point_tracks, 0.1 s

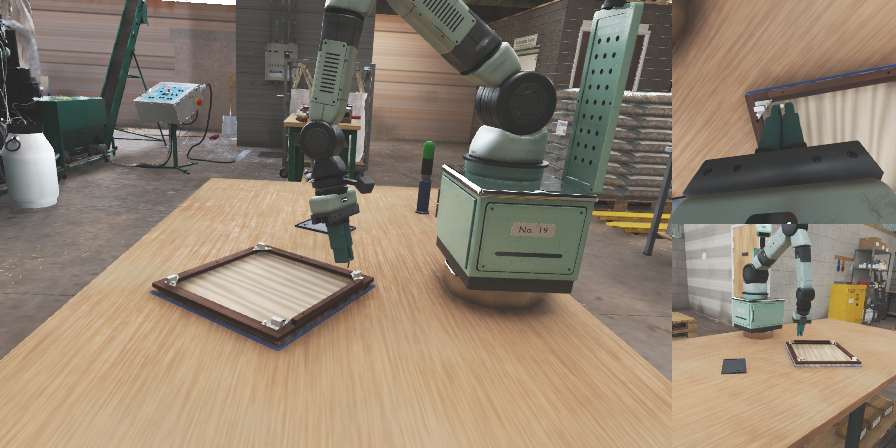R 15 61 892, 18 97 14, -56 22 -80, 6. Camera 396, 5 -96 -29
0: (331.4, 193.6, 0.875)
1: (346.3, 252.6, 0.903)
2: (339.0, 256.3, 0.882)

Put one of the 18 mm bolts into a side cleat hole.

0: (331.4, 196.6, 0.877)
1: (345.3, 255.9, 0.902)
2: (339.7, 258.7, 0.886)
